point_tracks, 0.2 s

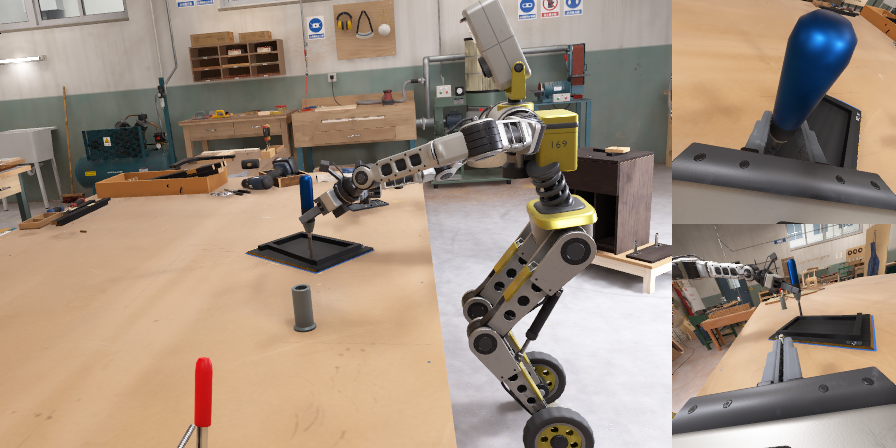R 76 -88 1928, -22 27 -94, -97 2 23, 2. L -73 -19 1566, -73 47 51, 43 -26 86, 34. Base. Camera 521, -8 -96 -26
0: (364.8, 187.9, 2.040)
1: (361.8, 195.8, 1.925)
2: (355.1, 196.0, 1.931)
10: (340.4, 193.3, 1.506)
11: (312.0, 213.2, 1.590)
12: (302.3, 218.3, 1.543)
base: (0.000, 0.000, 0.000)

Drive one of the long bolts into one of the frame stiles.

0: (364.6, 188.0, 2.040)
1: (362.0, 195.9, 1.925)
2: (354.6, 196.1, 1.931)
10: (339.8, 193.5, 1.506)
11: (311.4, 214.5, 1.587)
12: (303.4, 218.9, 1.548)
